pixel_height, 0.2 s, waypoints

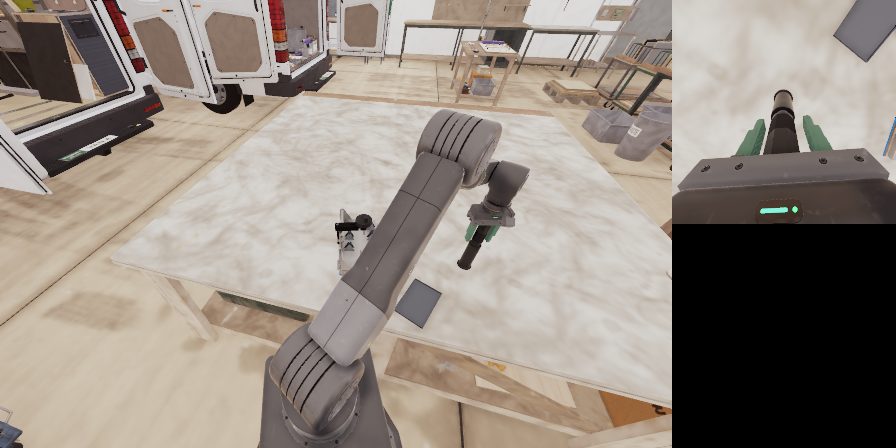R 459 595 574, 0 100 0, -100 0 3, 54. Base. Camera 736, 0 68 73, 100 0 0

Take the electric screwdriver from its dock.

R477237140500500500460 B500500500
